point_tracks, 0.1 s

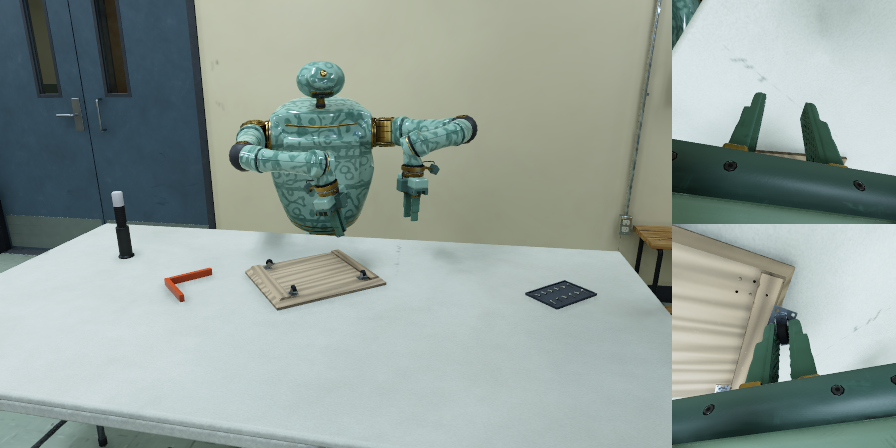R 13 16 1528, 28 88 38, 48 -47 74, 11. L 226 -27 1557, -1 96 29, 33 27 -90, 36. Base. Camera 578, -2 -95 -30
0: (327.8, 191.9, 1.483)
1: (337.0, 231.0, 1.517)
2: (342.0, 226.0, 1.540)
10: (411.8, 174.9, 1.522)
11: (414.1, 216.4, 1.532)
12: (405.5, 211.7, 1.582)
base: (0.000, 0.000, 0.000)

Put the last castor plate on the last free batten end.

0: (329.9, 197.2, 1.490)
1: (331.7, 237.2, 1.521)
2: (335.1, 234.8, 1.537)
10: (412.4, 175.8, 1.522)
11: (415.9, 217.3, 1.532)
12: (407.2, 212.6, 1.582)
